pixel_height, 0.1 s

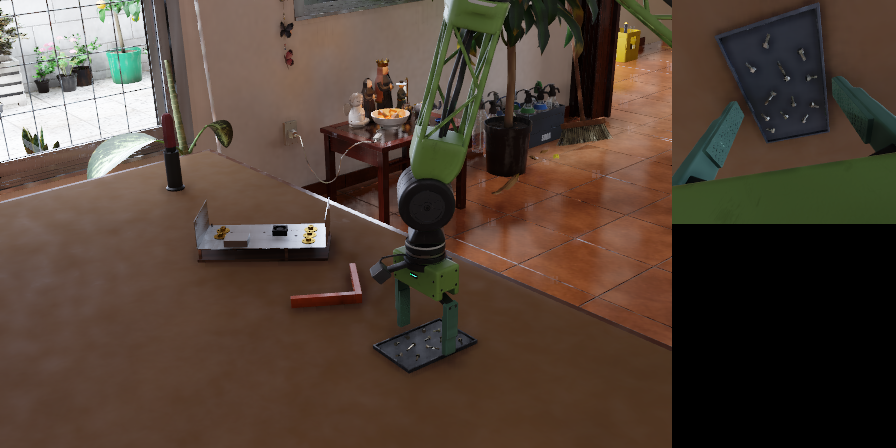R 120 698 1167, 0 100 0, -57 0 82, 104. Base. Camera 725, -2 39 92, 100 4 0

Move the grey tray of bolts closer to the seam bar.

R424335020500500500500
